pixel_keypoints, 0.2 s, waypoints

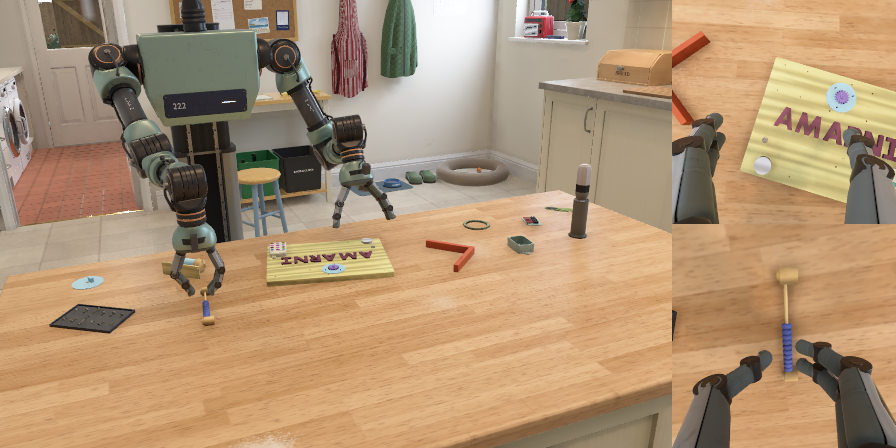R -292 137 1290, 5 95 31, 97 -13 21, 25, tips 0 -22 145, 12 21 147, -12 21 147. L 71 -15 1532, 17 98 -5, -94 15 -30, 126, tips 0 75 145, 12 -74 147, -12 -74 147. Base. Camera 617, -4 -94 -34

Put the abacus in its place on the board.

R359517496353597498377593499t500500500i500500500m500500500 L518424502500498501552486501 B500500500
